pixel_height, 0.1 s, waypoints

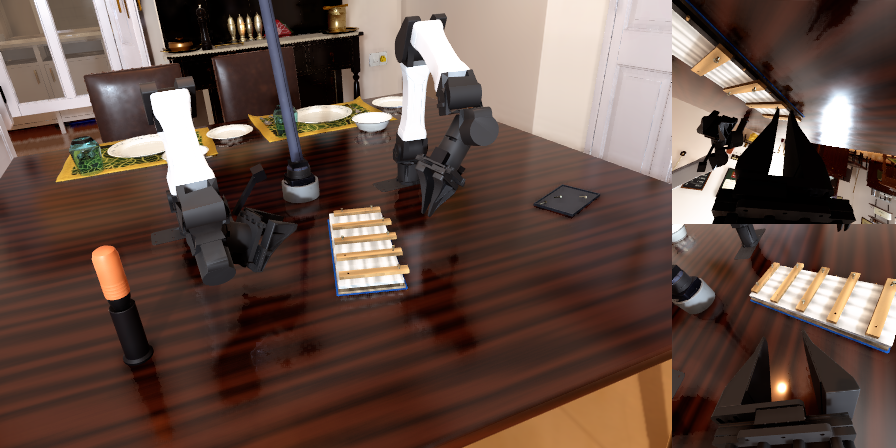R -134 444 873, 64 50 58, 66 3 -75, 45. L 163 465 930, -53 77 -35, 73 21 -66, 13. Camera 542, -3 46 89, 100 7 0

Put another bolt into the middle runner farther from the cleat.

R285221099499499500500 L460210077511476494500
